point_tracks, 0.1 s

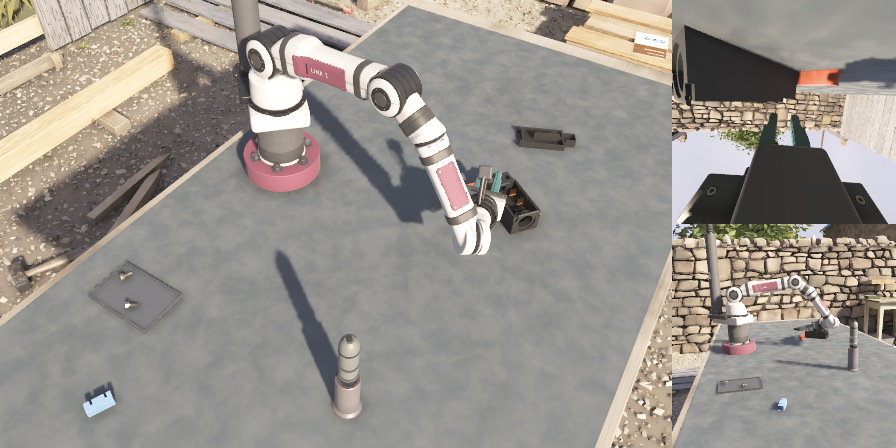R 316 -100 1194, 35 -50 79, -93 -27 24, 18. Camera 880, 0 -68 -73
0: (480.7, 202.1, 1.099)
1: (498.7, 176.8, 1.190)
2: (480.0, 172.1, 1.199)

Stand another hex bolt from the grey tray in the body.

0: (475.0, 206.0, 1.087)
1: (494.1, 181.7, 1.179)
2: (475.7, 175.4, 1.186)
